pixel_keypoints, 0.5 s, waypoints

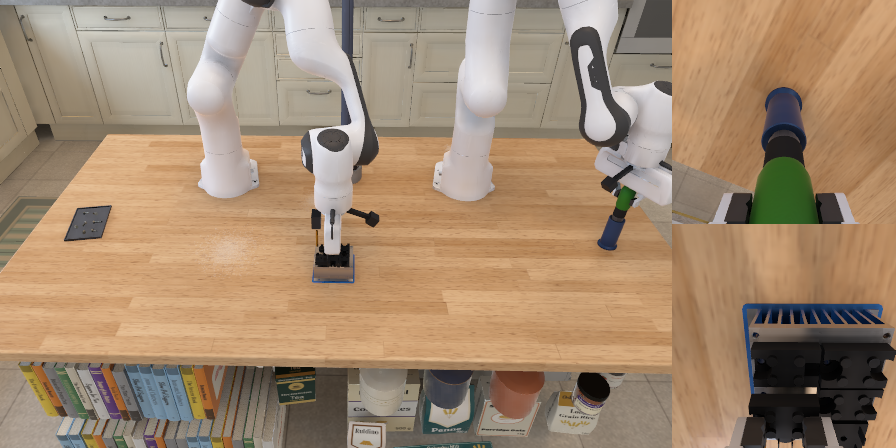R -6 39 1297, 0 79 62, -3 62 -79, 20. L 717 -67 1303, 0 79 61, -48 -54 70, 35. Camera 894, 0 -79 -61

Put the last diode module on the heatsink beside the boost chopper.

R496469506497521503496534509 L804395500784455490791461509
